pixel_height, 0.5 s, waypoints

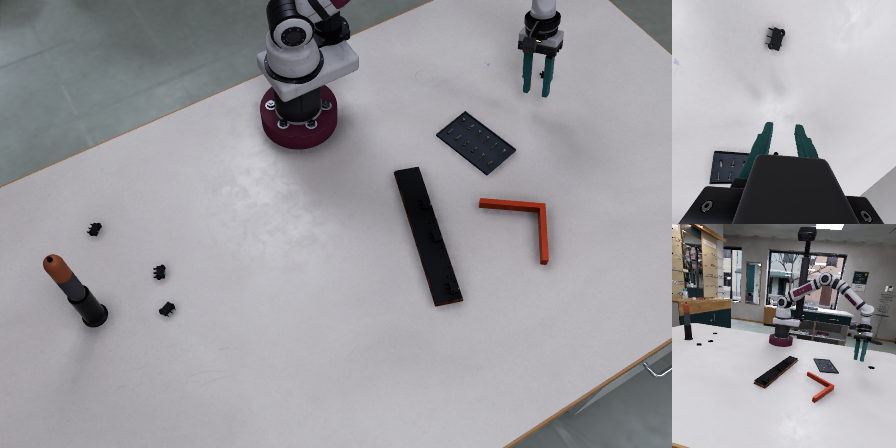R 423 1116 998, 12 96 -26, 82 -24 -52, 31. Camera 1184, -1 86 51, 100 1 0

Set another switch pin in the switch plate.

R546066041542520498500
